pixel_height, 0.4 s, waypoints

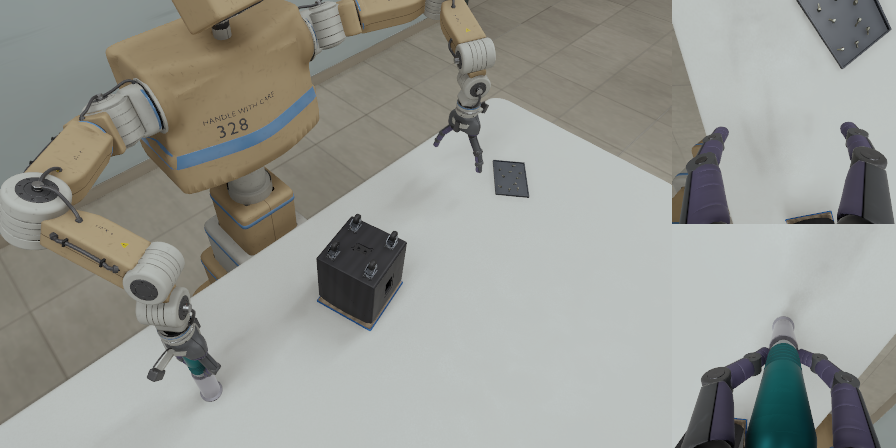R -288 912 414, 0 100 2, -90 -1 44, 26, tips 0 -22 146, 0 20 146. L 325 917 1034, 0 100 0, 68 0 -74, 126, tips 0 75 146, 0 -74 147. Base. Camera 1038, -1 76 65, 100 2 0

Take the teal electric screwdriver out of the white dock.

R194360147500500500485t500528487i500463480 L455157117500473501473t500482505i500525506 B500500500
